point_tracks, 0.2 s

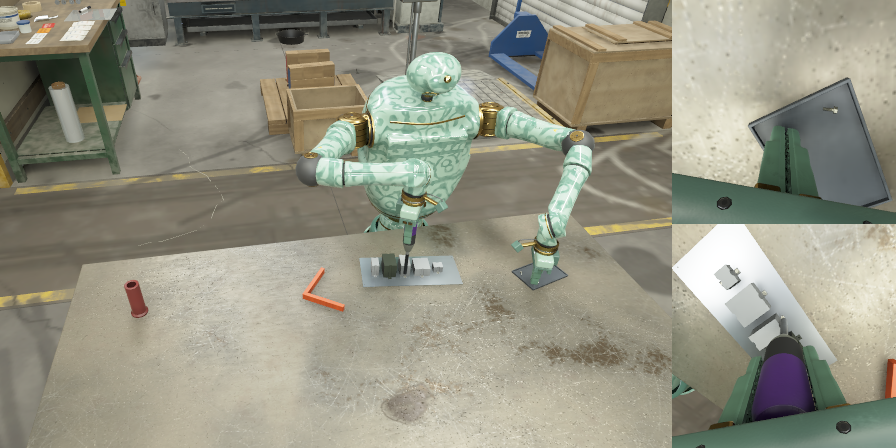R 216 33 1498, -1 81 59, -34 56 -76, 37. L 617 172 1583, -1 80 59, 22 -58 79, 2. Base. Camera 1090, 1 -80 -59
0: (412.3, 200.2, 1.427)
1: (410.6, 228.7, 1.520)
2: (406.1, 239.7, 1.477)
10: (543.3, 248.5, 1.512)
11: (533.3, 276.2, 1.591)
12: (533.9, 280.8, 1.574)
base: (0.000, 0.000, 0.000)

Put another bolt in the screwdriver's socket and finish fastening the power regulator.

0: (414.1, 193.6, 1.411)
1: (411.6, 224.4, 1.498)
2: (408.5, 232.2, 1.467)
10: (543.3, 245.2, 1.503)
11: (532.7, 273.6, 1.582)
12: (532.9, 277.7, 1.566)
